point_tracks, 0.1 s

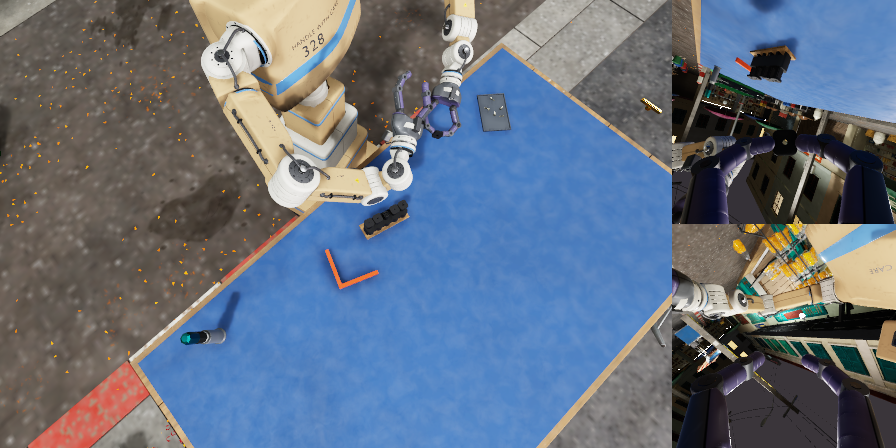R 195 -346 863, 21 -97 10, -82 -23 -53, 42, tips 0 -31 146, 0 28 146. L 295 -261 1040, -24 97 6, 94 22 27, 21, tips 0 20 130, 0 -17 131. Base. Camera 1136, -5 -28 -96
0: (405.7, 127.8, 0.851)
1: (423.7, 86.7, 0.879)
2: (405.9, 75.5, 0.846)
3: (0.000, -0.031, 0.146)
4: (0.000, 0.028, 0.146)
10: (446.1, 93.8, 1.033)
11: (441.4, 136.1, 1.045)
12: (429.5, 132.2, 1.034)
13: (0.000, 0.020, 0.130)
14: (0.000, -0.017, 0.131)
base: (0.000, 0.000, 0.000)

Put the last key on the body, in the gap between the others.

0: (407.4, 139.1, 0.884)
1: (435.2, 99.1, 0.889)
2: (415.3, 87.1, 0.862)
3: (0.000, -0.032, 0.146)
4: (0.000, 0.031, 0.146)
10: (448.2, 92.8, 1.030)
11: (442.4, 133.4, 1.027)
12: (433.8, 131.3, 1.028)
13: (0.000, 0.017, 0.128)
14: (0.000, -0.011, 0.128)
base: (0.000, 0.000, 0.001)
